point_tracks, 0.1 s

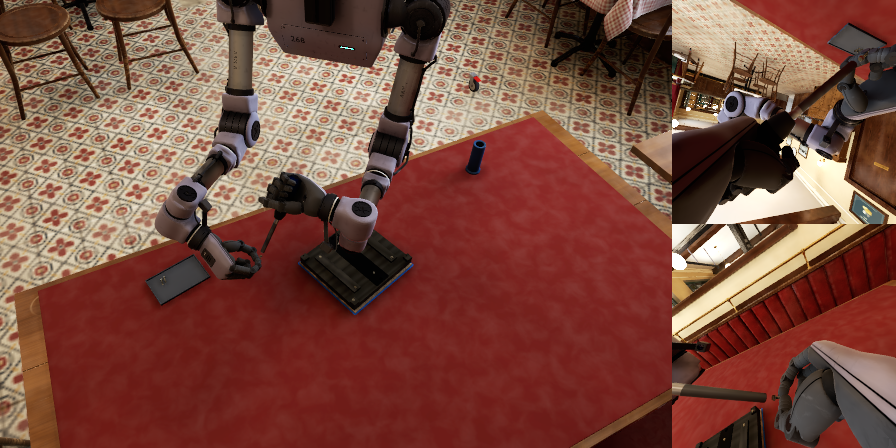R -178 89 1239, 86 12 50, 20 83 -53, 0, tips 15 40 108, 21 50 109, 5 44 70, -11 41 62, -27 38 56. L -164 -68 1141, -86 -16 -48, 40 38 -84, 0, tips 34 -64 103, 21 -39 66, 5 -38 67, -11 -33 62, -26 -31 59. Base. Camera 1205, 0 -64 -77
0: (209.9, 256.6, 1.179)
1: (259.1, 257.3, 1.244)
2: (260.1, 264.6, 1.233)
3: (0.015, 0.040, 0.108)
4: (0.021, 0.050, 0.109)
5: (0.005, 0.044, 0.070)
6: (-0.011, 0.041, 0.062)
7: (-0.027, 0.038, 0.056)
10: (308.4, 201.9, 1.199)
11: (260.8, 193.4, 1.132)
12: (258.3, 190.4, 1.149)
13: (0.034, -0.064, 0.103)
14: (0.021, -0.039, 0.066)
15: (0.005, -0.038, 0.067)
16: (-0.011, -0.033, 0.062)
17: (-0.026, -0.031, 0.059)
base: (0.000, 0.000, 0.000)

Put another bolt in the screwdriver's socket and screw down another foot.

0: (210.6, 253.7, 1.179)
1: (260.1, 254.8, 1.243)
2: (261.0, 262.1, 1.232)
3: (0.016, 0.043, 0.106)
4: (0.021, 0.047, 0.107)
6: (-0.012, 0.041, 0.062)
10: (308.4, 201.7, 1.198)
11: (260.7, 193.4, 1.132)
12: (258.2, 190.4, 1.149)
13: (0.035, -0.065, 0.102)
14: (0.019, -0.045, 0.059)
15: (0.008, -0.046, 0.056)
16: (-0.009, -0.042, 0.055)
17: (-0.026, -0.041, 0.047)
